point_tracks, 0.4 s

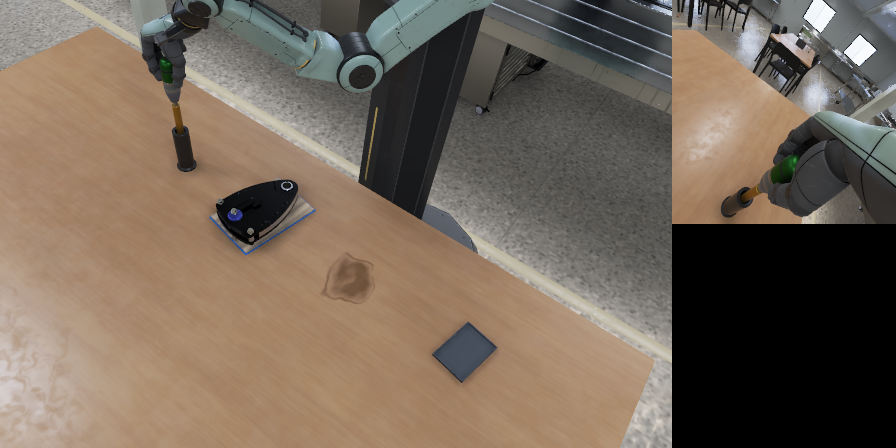R -357 -319 1170, -8 63 77, -77 -53 36, 26, tips 20 33 149, 32 77 150, 8 78 150, -14 52 68. Base. Camera 998, 7 -63 -77
0: (159.1, 23.2, 1.077)
1: (175.8, 79.0, 1.161)
2: (161.9, 69.8, 1.178)
3: (0.020, 0.033, 0.149)
4: (0.032, 0.077, 0.150)
5: (0.008, 0.078, 0.150)
6: (-0.014, 0.052, 0.068)
base: (0.000, 0.000, 0.000)

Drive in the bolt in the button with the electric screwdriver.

0: (156.0, 7.6, 1.052)
1: (171.1, 64.2, 1.139)
2: (161.5, 57.9, 1.150)
3: (0.024, 0.067, 0.137)
4: (0.028, 0.059, 0.144)
5: (0.007, 0.063, 0.144)
